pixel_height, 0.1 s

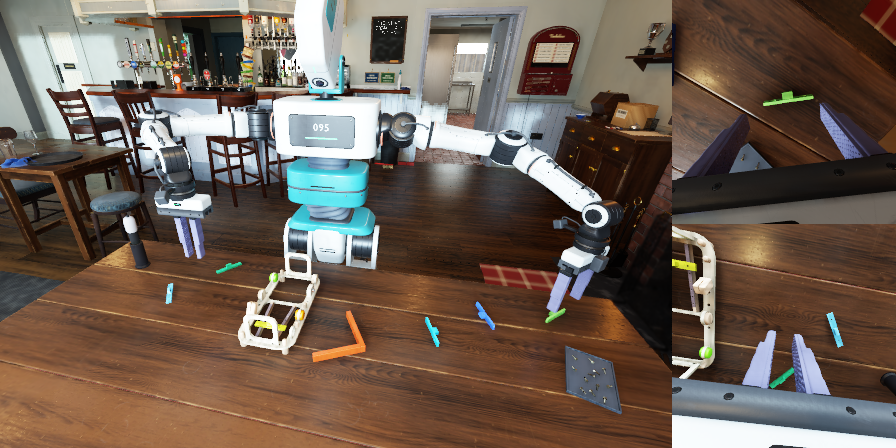R -385 464 753, 0 100 0, -98 0 19, 24. L 629 571 688, -1 100 0, 88 1 48, 102. Base. Camera 644, 0 45 89, 100 -1 0

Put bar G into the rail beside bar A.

R194251179 L564305052500500499500 B500500500
